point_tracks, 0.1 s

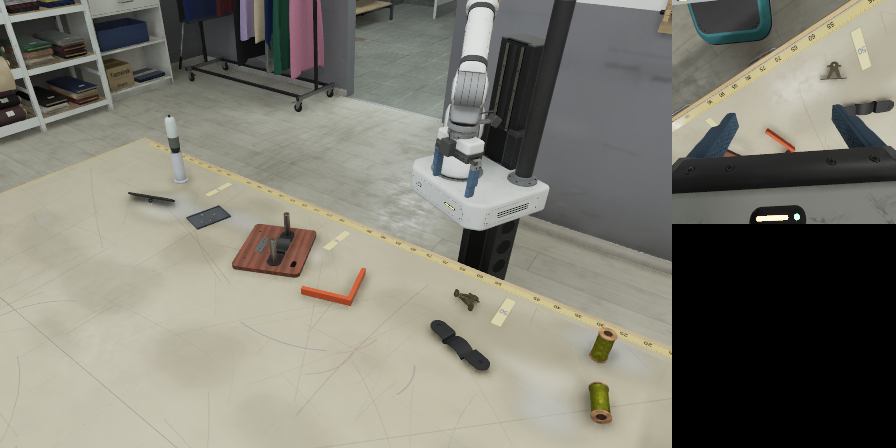R 282 -103 1197, -4 84 54, 47 49 -73, 110. Base. Camera 844, 0 -83 -55
0: (460.3, 133.4, 1.132)
1: (435.1, 169.1, 1.245)
2: (469.9, 192.1, 1.149)
base: (0.000, 0.000, 0.000)

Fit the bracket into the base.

0: (467.9, 145.7, 1.138)
1: (439.0, 181.3, 1.243)
2: (472.5, 204.3, 1.152)
